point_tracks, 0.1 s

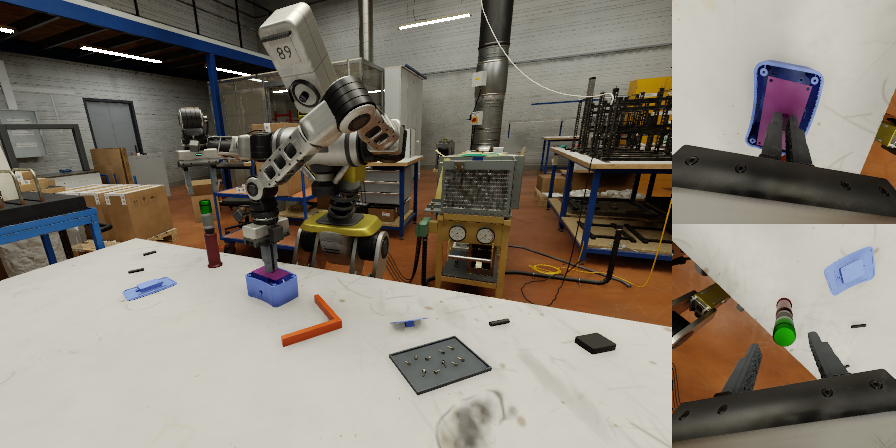R -414 -108 975, 5 96 28, -82 19 -54, 60. L -169 110 815, 5 96 28, 61 -25 75, 7. Base. Camera 406, -5 -96 -28
0: (195.4, 148.8, 0.941)
1: (215.1, 186.6, 0.996)
2: (188.1, 190.1, 0.953)
10: (265.0, 221.0, 0.782)
11: (274.0, 263.5, 0.825)
12: (266.2, 267.1, 0.805)
base: (0.000, 0.000, 0.000)

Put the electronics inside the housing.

10: (265.8, 226.8, 0.785)
11: (273.8, 269.3, 0.826)
12: (267.9, 272.1, 0.811)
